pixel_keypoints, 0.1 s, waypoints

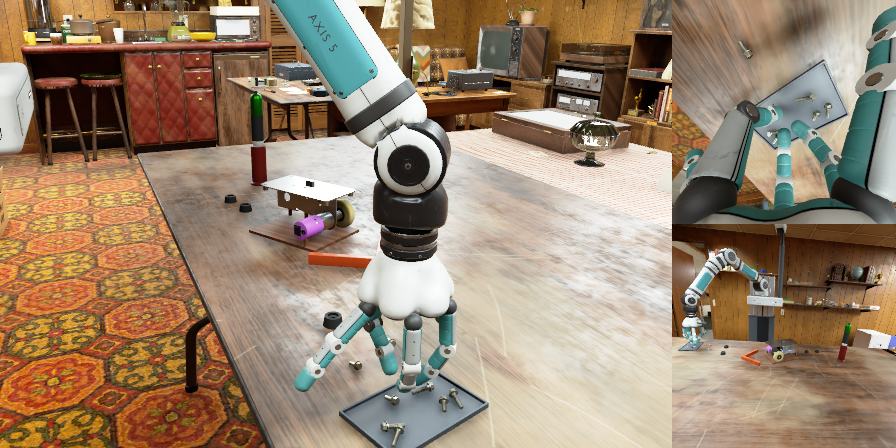R 75 168 671, -1 94 35, 64 27 -72, 18, tips 0 -17 147, 112 -37 129, 10 14 146, -10 14 147, -113 -36 129. Base. Camera 437, 0 -94 -35

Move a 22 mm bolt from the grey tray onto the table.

R567566519557691526566721509t500500500i500500500m500500500r500500500l501500501 B500500500
